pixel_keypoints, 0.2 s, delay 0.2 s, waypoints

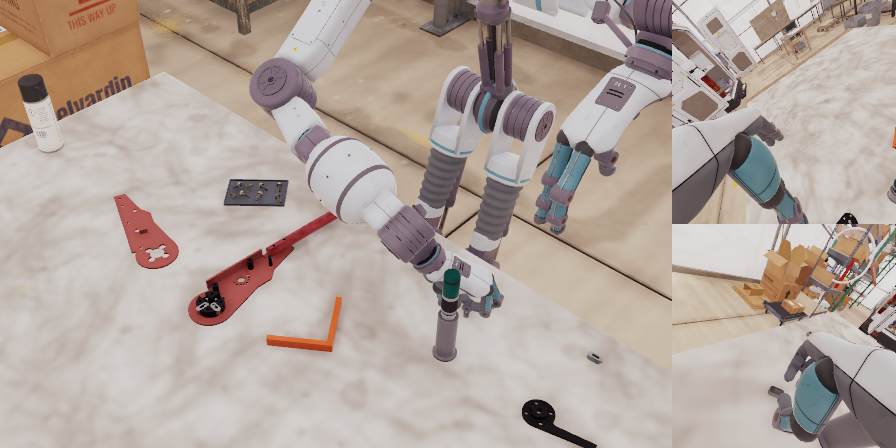R 265 174 1584, 9 69 72, 95 16 -27, 11, tips 24 36 133, 26 81 135, 9 54 93. L 320 -46 1028, 3 75 66, 71 -48 52, 119, tips 21 14 152, 30 -130 154, 6 -130 154. Base. Camera 1970, -3 -75 -66

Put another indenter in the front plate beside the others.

R630586502622627509638631509t500499501i499500500m500500500 L759333500768413500711485500 B500500500
